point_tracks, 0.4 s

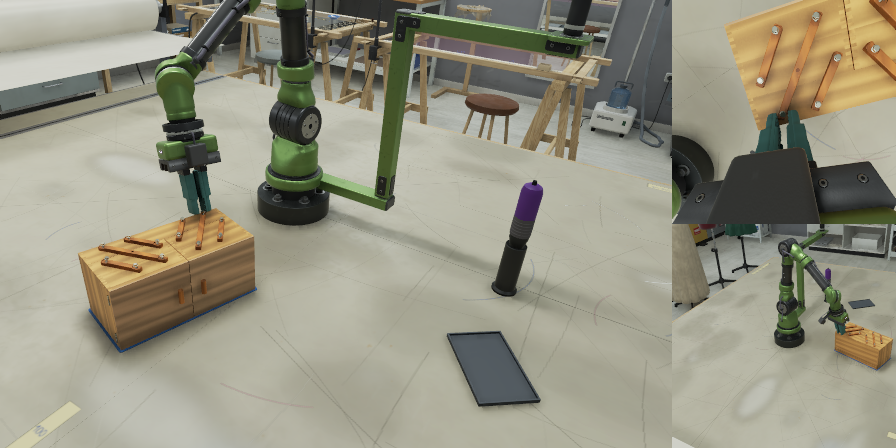R -249 -33 924, 11 95 30, -79 27 -56, 12. Camera 1348, 6 -86 -51
0: (185.2, 138.8, 0.888)
1: (206.3, 202.5, 0.933)
2: (189.8, 206.8, 0.915)

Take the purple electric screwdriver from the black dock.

0: (198.9, 121.5, 0.873)
1: (221.4, 186.8, 0.919)
2: (201.2, 191.7, 0.897)
